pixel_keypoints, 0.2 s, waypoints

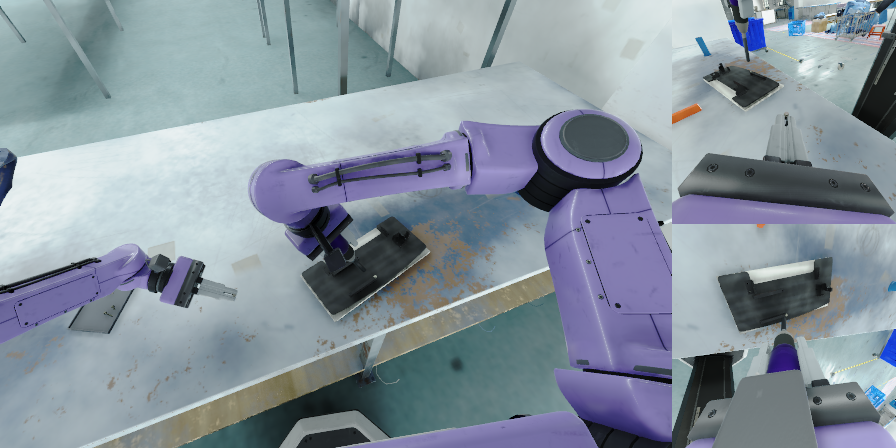R 10 45 557, 39 43 82, 70 -71 4, 37. L -225 151 633, 93 31 17, -23 90 -36, 2. Base. Camera 663, 0 -62 -78

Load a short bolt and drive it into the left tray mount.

R455457406471524422481514427 L367597513424610494426590505 B500500500
